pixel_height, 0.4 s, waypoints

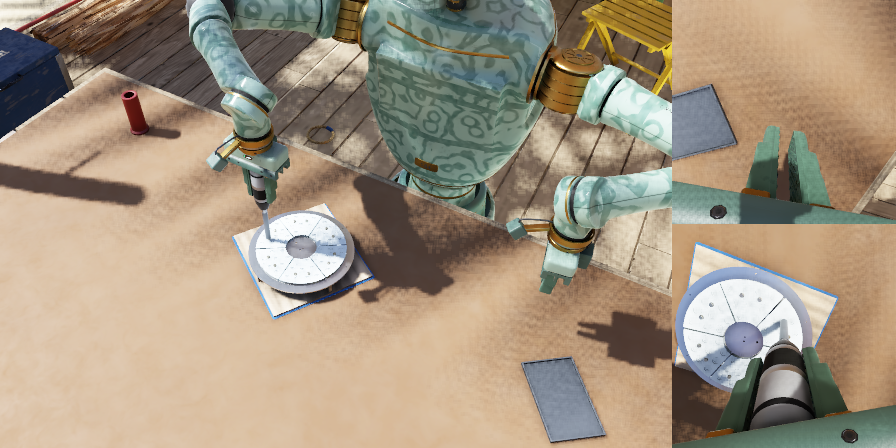R -142 799 792, 1 100 -1, -87 1 50, 33. L 376 854 619, 1 100 0, 37 0 93, 10. Base. Camera 976, 0 75 66, 100 0 0

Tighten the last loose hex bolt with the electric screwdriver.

R261193173500500500490 L547282122501500501500 B500501500
